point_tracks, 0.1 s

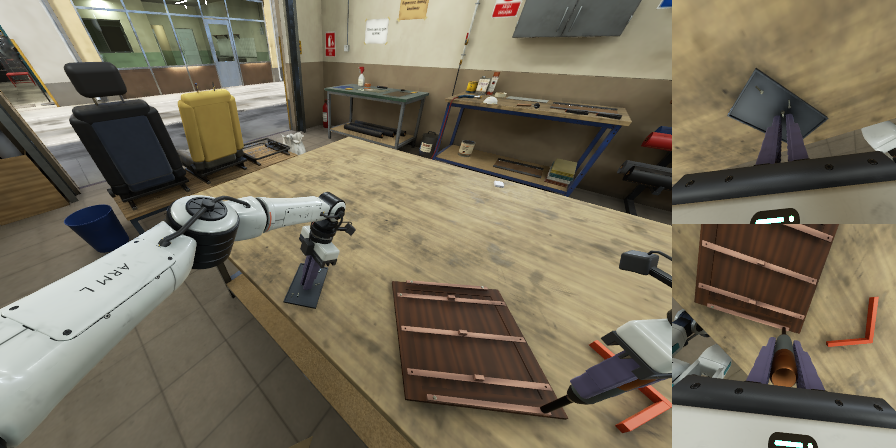R 402 250 346, 0 77 63, 100 -3 4, 30. L -89 177 672, -29 85 44, 55 52 -66, 9. Base. Camera 1336, 0 -78 -62
0: (669.0, 353.3, 0.270)
1: (580.1, 386.0, 0.345)
2: (610.9, 384.0, 0.347)
10: (315.4, 250.2, 0.619)
11: (307.8, 285.5, 0.663)
12: (303.3, 278.7, 0.682)
base: (0.000, 0.000, 0.000)

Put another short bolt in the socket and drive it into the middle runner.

0: (665.9, 356.3, 0.273)
1: (587.7, 388.1, 0.347)
2: (600.1, 387.3, 0.348)
10: (315.5, 250.2, 0.619)
11: (308.0, 285.6, 0.663)
12: (303.5, 278.7, 0.682)
